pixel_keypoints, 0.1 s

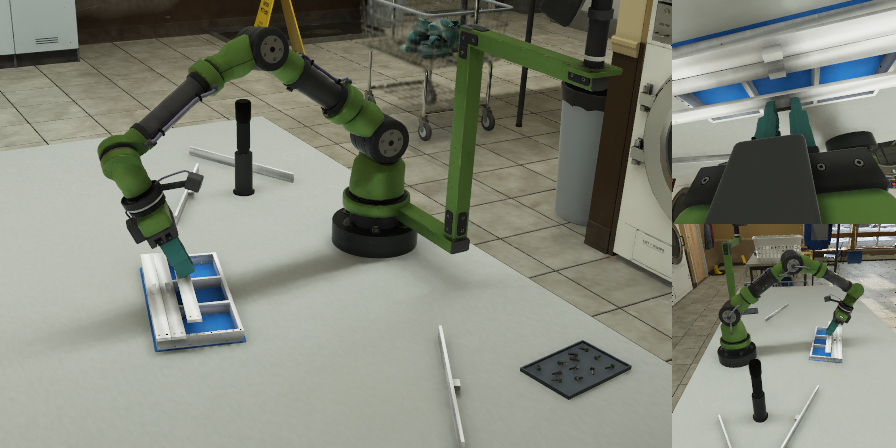R -256 69 1603, 38 80 47, -26 -40 88, 17. Camera 1538, 3 -92 -40

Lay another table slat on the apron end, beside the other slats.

R314486503348574508346567498
